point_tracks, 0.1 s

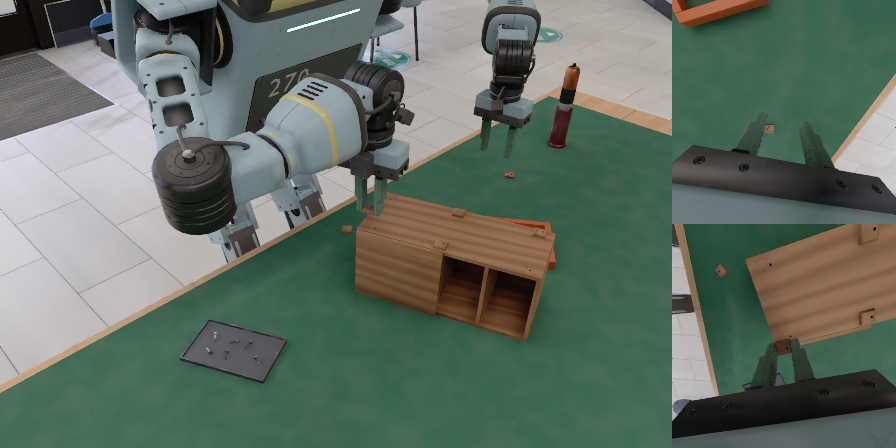R 58 -32 1032, 1 82 58, 88 27 -39, 20. L 356 -169 1367, 0 82 58, -79 -35 50, 46. Base. Camera 752, -1 -82 -58
0: (370.9, 139.9, 0.963)
1: (358.6, 200.9, 1.040)
2: (380.1, 207.0, 1.024)
10: (503.8, 96.8, 1.297)
11: (481.6, 142.9, 1.383)
12: (509.0, 151.6, 1.350)
base: (0.000, 0.000, 0.000)

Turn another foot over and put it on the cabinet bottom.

0: (376.4, 145.2, 0.972)
1: (366.2, 206.0, 1.047)
2: (382.2, 210.2, 1.036)
10: (513.7, 101.7, 1.336)
11: (491.3, 147.1, 1.419)
12: (519.6, 154.0, 1.392)
